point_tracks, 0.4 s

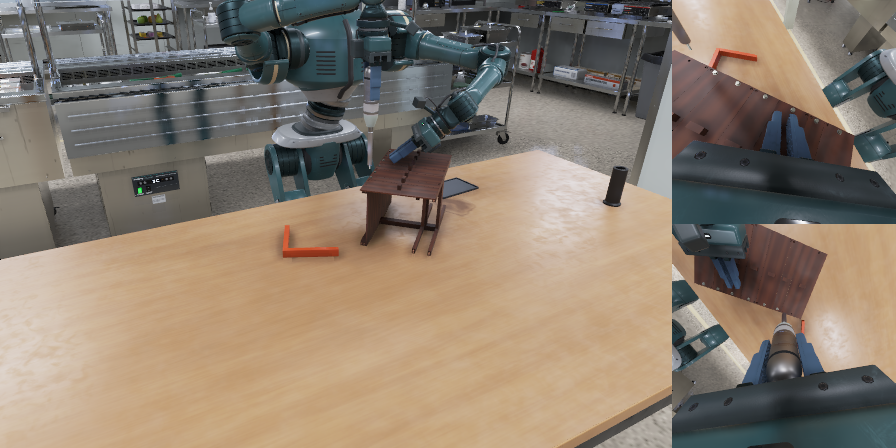R 79 -291 1142, 1 89 45, 24 44 -87, 34. L 154 -176 1348, -77 55 32, 5 -44 89, 9. Base. Camera 621, 0 -89 -45
0: (371.8, 34.1, 1.087)
1: (367.1, 88.9, 1.165)
2: (374.5, 94.2, 1.118)
10: (432.2, 127.6, 1.310)
11: (393.8, 153.9, 1.361)
12: (394.4, 157.6, 1.335)
base: (0.000, 0.000, 0.000)

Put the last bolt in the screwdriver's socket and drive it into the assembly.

0: (366.5, 44.6, 1.075)
1: (364.3, 101.1, 1.138)
2: (366.9, 103.2, 1.121)
10: (432.3, 129.0, 1.312)
11: (393.9, 155.3, 1.363)
12: (394.5, 159.0, 1.337)
